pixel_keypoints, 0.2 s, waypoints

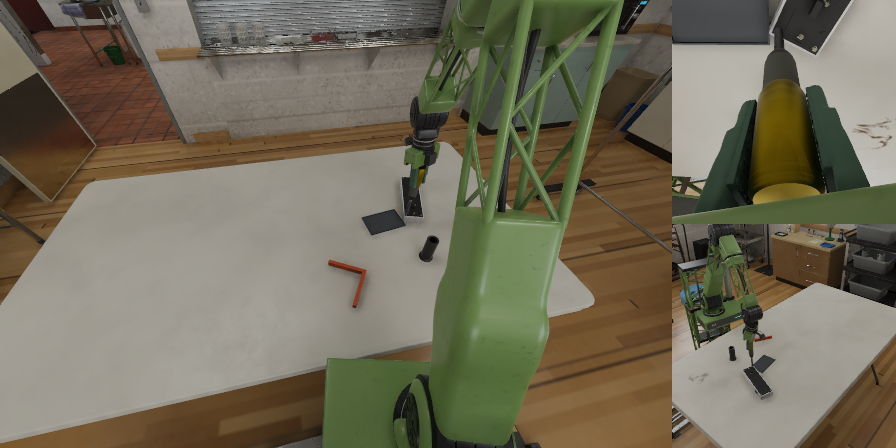R 282 -137 879, 7 75 65, 82 -42 39, 34. Base. Head 2 48. Camera 746, 0 -67 -74

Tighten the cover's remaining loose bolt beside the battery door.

R584394504574444507583438502
